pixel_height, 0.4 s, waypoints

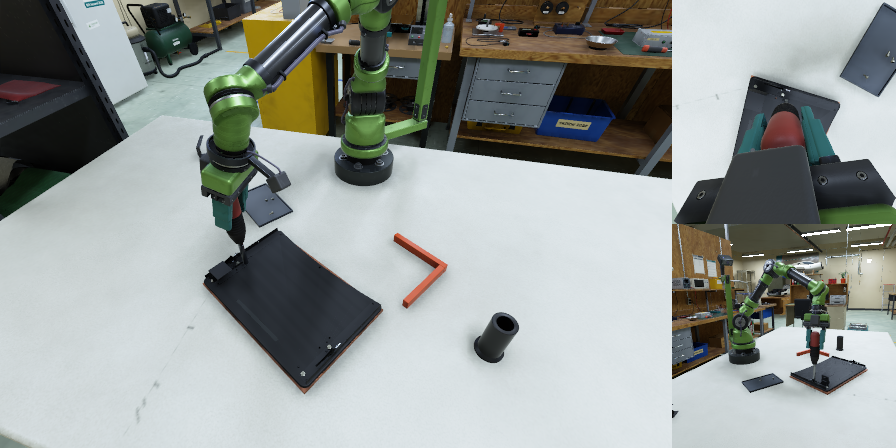R -200 384 438, -27 96 8, 28 0 96, 41. Camera 542, -2 69 73, 100 2 0

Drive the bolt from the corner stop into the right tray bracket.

R231214154500500499490
